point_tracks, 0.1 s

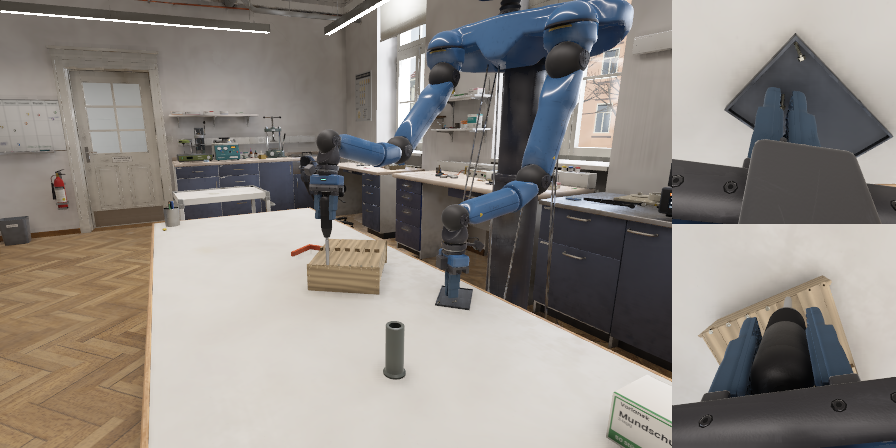R -33 -26 1207, -5 100 6, -91 -7 40, 36. L 338 200 1151, 2 97 23, -19 -22 96, 8. Base. Camera 501, -2 -97 -23
0: (326.2, 175.1, 1.200)
1: (332.7, 215.1, 1.195)
2: (316.1, 214.0, 1.218)
10: (452.6, 252.1, 1.124)
11: (448.4, 289.6, 1.165)
12: (453.0, 293.3, 1.138)
base: (0.000, 0.000, 0.000)

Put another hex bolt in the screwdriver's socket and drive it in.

0: (326.1, 178.2, 1.202)
1: (331.6, 217.9, 1.199)
2: (317.5, 217.0, 1.218)
10: (452.2, 252.5, 1.123)
11: (448.0, 289.9, 1.165)
12: (452.7, 293.7, 1.137)
